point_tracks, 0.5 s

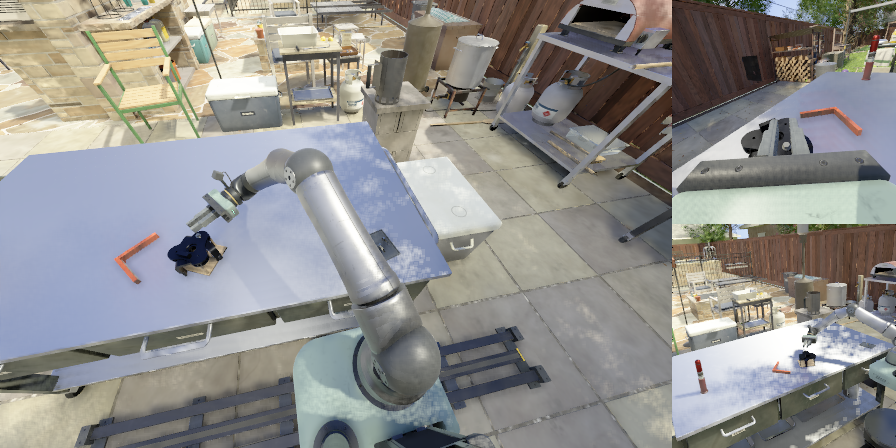R -423 5 667, -66 66 -35, -74 -52 43, 15. Base. Head -13 52. Camera 651, 0 -62 -78
0: (226.5, 199.5, 0.709)
1: (195.8, 227.9, 0.660)
2: (190.3, 221.8, 0.675)
base: (0.000, 0.000, 0.000)
head: (-0.234, 0.902)

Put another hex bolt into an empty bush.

0: (235.3, 195.5, 0.694)
1: (206.8, 226.2, 0.652)
2: (201.0, 219.5, 0.674)
